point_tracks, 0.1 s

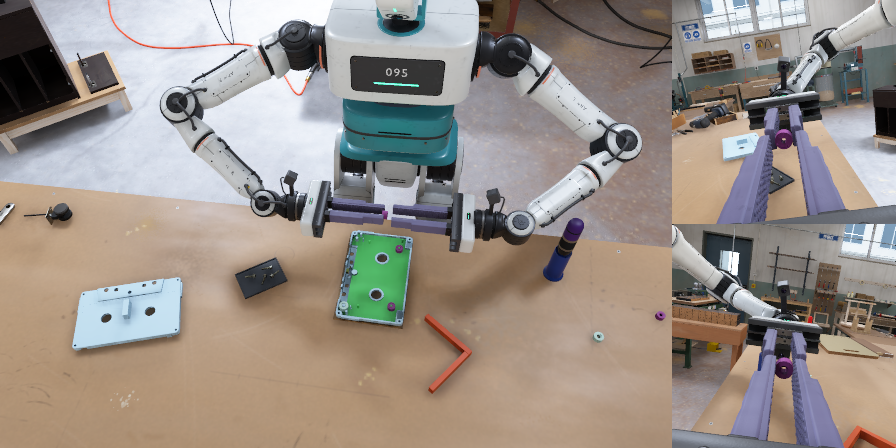R 95 -22 1249, 98 10 -14, -16 79 -59, 18. L 136 -17 1243, -99 -10 14, 16 -79 59, 25. Base. Camera 1210, -5 -60 -80
0: (324.7, 208.2, 1.266)
1: (378.8, 206.7, 1.260)
2: (376.8, 220.0, 1.238)
10: (451.6, 220.6, 1.227)
11: (397.5, 207.3, 1.257)
12: (395.5, 223.1, 1.230)
base: (0.000, 0.000, 0.000)

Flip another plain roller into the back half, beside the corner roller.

0: (324.6, 208.3, 1.266)
1: (378.3, 209.7, 1.255)
2: (377.2, 217.0, 1.243)
10: (449.9, 220.6, 1.227)
11: (395.9, 207.3, 1.257)
12: (393.8, 223.1, 1.230)
